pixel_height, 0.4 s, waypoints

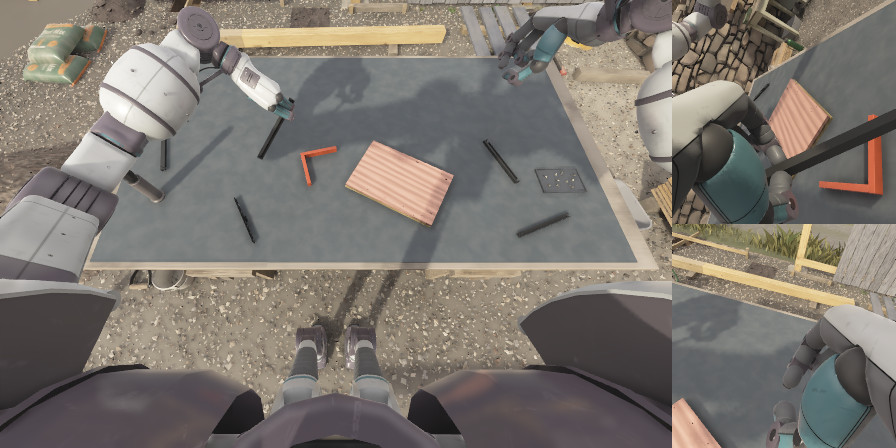R 385 383 530, -35 94 0, 6 3 100, 7, tips 24 39 133, 27 77 135, 8 54 92. L -145 531 563, 39 87 28, -75 13 65, 0, tips 24 -45 133, 27 -70 135, 9 -56 79. Base. Head 0 68. Camera 725, 0 93 38, 100 0 0

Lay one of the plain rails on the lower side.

R447084324493534538501t500499500i500501500m500500500 L300100240512483479500t500496498i501503499m500500500 B500500500
